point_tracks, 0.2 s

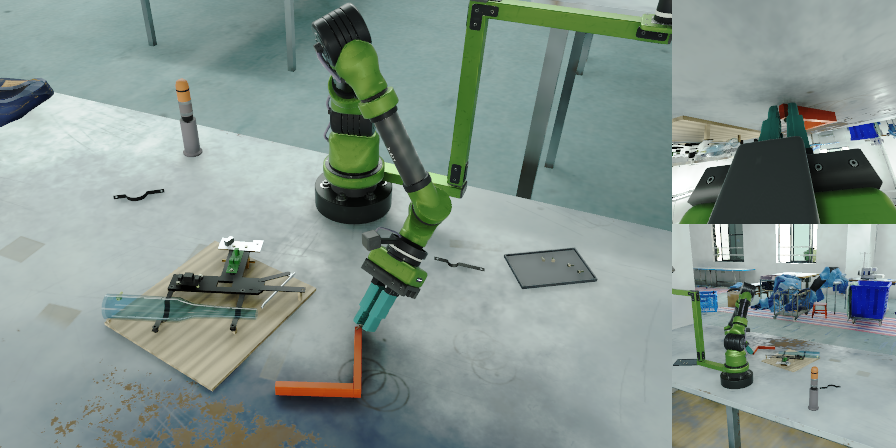R 52 164 1055, -47 87 11, 68 44 -59, 12. Camera 787, 0 -80 -60
0: (400.1, 258.4, 1.041)
1: (359.2, 314.8, 1.064)
2: (372.6, 324.9, 1.045)

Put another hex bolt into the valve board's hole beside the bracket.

0: (405.3, 262.5, 1.058)
1: (359.4, 316.2, 1.066)
2: (372.8, 326.4, 1.047)
